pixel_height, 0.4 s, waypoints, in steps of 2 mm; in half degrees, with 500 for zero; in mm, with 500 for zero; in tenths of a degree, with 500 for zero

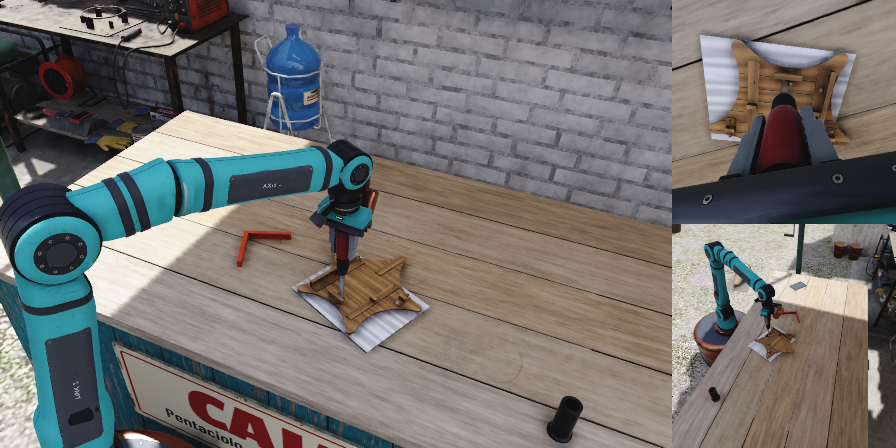R 33 798 945, 0 100 0, -88 0 48, 34. Base. Camera 1732, 1 61 79, 100 -2 0

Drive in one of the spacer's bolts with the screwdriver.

R342251464500500500490 B500500500
